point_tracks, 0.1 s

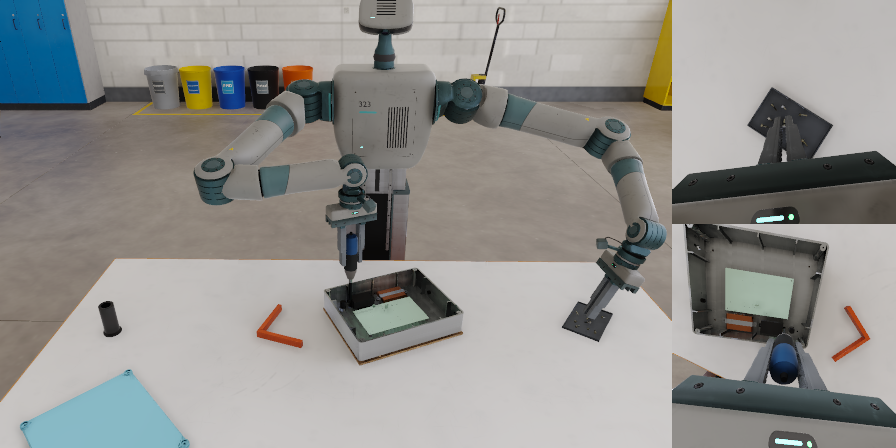R 40 96 1382, 0 89 46, -92 18 -34, 37. L 703 243 1388, -33 84 43, -3 -46 89, 7. Base. Camera 896, -1 -89 -46
0: (350.2, 218.9, 1.327)
1: (359.1, 255.8, 1.391)
2: (340.2, 259.9, 1.372)
10: (614.1, 276.4, 1.337)
11: (587.4, 308.2, 1.400)
12: (592.1, 314.2, 1.375)
base: (0.000, 0.000, 0.000)

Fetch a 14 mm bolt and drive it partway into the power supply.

0: (350.3, 219.5, 1.327)
1: (353.1, 257.7, 1.385)
2: (346.4, 259.2, 1.379)
10: (614.2, 276.4, 1.337)
11: (587.3, 308.0, 1.400)
12: (592.2, 314.4, 1.375)
